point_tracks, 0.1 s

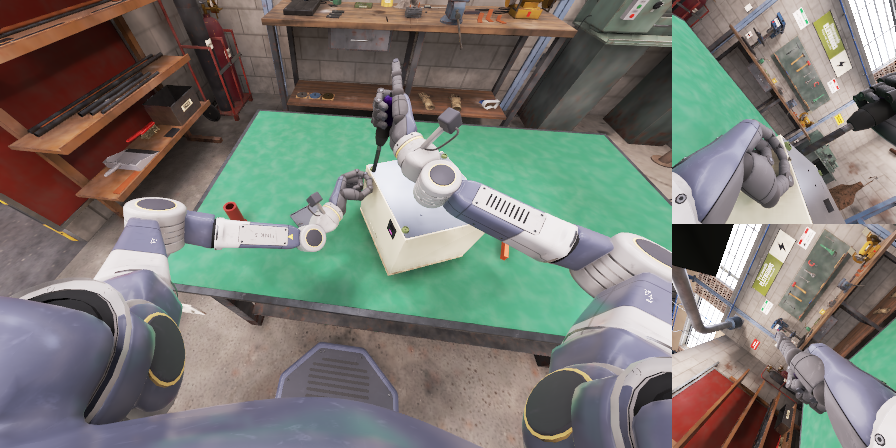R 52 -261 456, -87 -47 13, 48 -79 38, 0, tips 65 95 80, 22 35 63, 6 31 58, -11 28 52, -28 41 70. L 101 -120 611, 96 -28 7, 27 79 -56, 0, tips 18 -40 106, 19 -53 107, 7 -44 66, -10 -42 59, -21 -41 54. Base. Camera 1381, 0 -58 -82
0: (415.0, 118.7, 0.440)
1: (358.6, 97.6, 0.453)
2: (362.9, 92.0, 0.460)
3: (0.065, 0.095, 0.080)
4: (0.022, 0.035, 0.063)
5: (0.006, 0.031, 0.058)
6: (-0.011, 0.028, 0.052)
7: (-0.028, 0.041, 0.070)
10: (329.6, 190.9, 0.603)
11: (373.2, 181.6, 0.605)
12: (370.6, 176.6, 0.616)
13: (0.018, -0.040, 0.106)
14: (0.019, -0.053, 0.107)
15: (0.007, -0.044, 0.066)
16: (-0.010, -0.042, 0.059)
17: (-0.021, -0.041, 0.054)
base: (0.000, 0.000, 0.000)

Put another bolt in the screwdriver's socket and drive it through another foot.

0: (415.1, 118.3, 0.440)
1: (358.6, 97.5, 0.452)
2: (362.9, 91.9, 0.460)
3: (0.065, 0.096, 0.079)
4: (0.022, 0.036, 0.061)
5: (0.006, 0.033, 0.058)
6: (-0.011, 0.029, 0.051)
7: (-0.028, 0.041, 0.068)
10: (330.3, 190.6, 0.603)
11: (373.9, 181.3, 0.605)
12: (371.2, 176.4, 0.616)
13: (0.019, -0.043, 0.105)
14: (0.020, -0.050, 0.105)
15: (0.007, -0.045, 0.065)
16: (-0.010, -0.042, 0.058)
17: (-0.021, -0.041, 0.053)
